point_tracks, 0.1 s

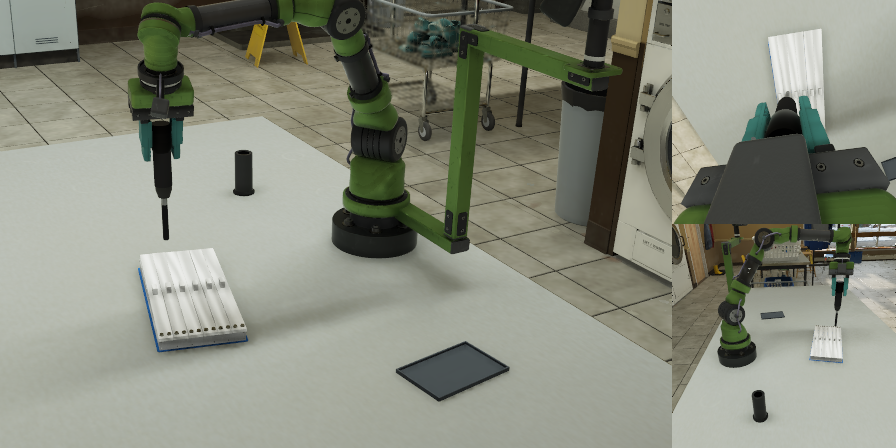R -283 -120 1545, -11 79 61, 94 -11 31, 36. Camera 1538, 3 -92 -40
0: (159.8, 83.8, 1.472)
1: (142.5, 150.2, 1.536)
2: (177.1, 147.3, 1.553)

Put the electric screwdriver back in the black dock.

0: (162.1, 71.8, 1.514)
1: (159.8, 135.3, 1.587)
2: (172.0, 135.1, 1.590)
